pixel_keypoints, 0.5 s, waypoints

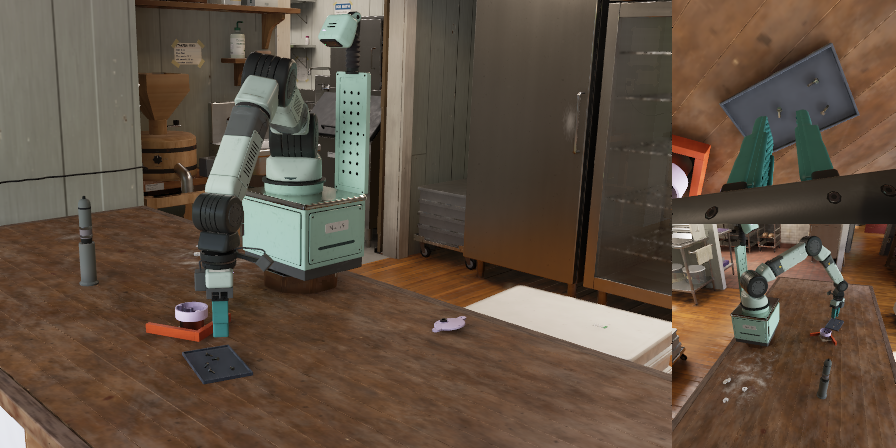R -220 197 1442, -1 97 23, 15 23 -96, 24. Camera 597, 1 -97 -23

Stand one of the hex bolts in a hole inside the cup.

R386595509389677509385690508
